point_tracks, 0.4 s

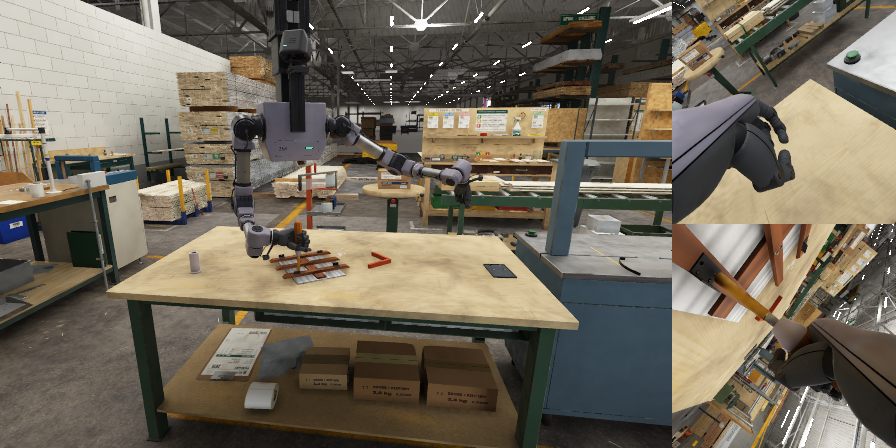R -99 90 1492, 90 20 -38, 40 -11 91, 0, tips 35 62 104, 21 37 69, 5 36 69, -11 31 64, -25 29 62. L 642 -75 1803, 12 98 13, -32 16 -93, 1, tips 16 -35 108, 22 -58 110, 5 -43 74, -11 -40 66, -27 -38 59. Base. Camera 1384, 0 -97 -26
0: (285.1, 238.8, 1.537)
1: (309.3, 245.8, 1.483)
2: (311.6, 245.0, 1.501)
3: (0.035, 0.062, 0.104)
4: (0.021, 0.037, 0.069)
5: (0.005, 0.036, 0.069)
6: (-0.011, 0.031, 0.064)
7: (-0.025, 0.029, 0.062)
10: (464.9, 183.0, 1.787)
11: (466.9, 207.9, 1.793)
12: (466.9, 207.4, 1.813)
13: (0.016, -0.035, 0.108)
14: (0.022, -0.058, 0.110)
15: (0.005, -0.043, 0.074)
16: (-0.011, -0.040, 0.066)
17: (-0.027, -0.038, 0.059)
base: (0.000, 0.000, 0.000)

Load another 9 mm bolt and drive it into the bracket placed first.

0: (285.0, 238.4, 1.537)
1: (309.3, 245.5, 1.483)
2: (311.6, 244.7, 1.501)
3: (0.034, 0.065, 0.102)
4: (0.021, 0.047, 0.057)
5: (0.006, 0.046, 0.059)
6: (-0.011, 0.043, 0.052)
7: (-0.026, 0.040, 0.046)
10: (464.9, 183.1, 1.788)
11: (466.9, 207.9, 1.793)
12: (466.8, 207.4, 1.813)
13: (0.016, -0.035, 0.109)
17: (-0.027, -0.038, 0.060)
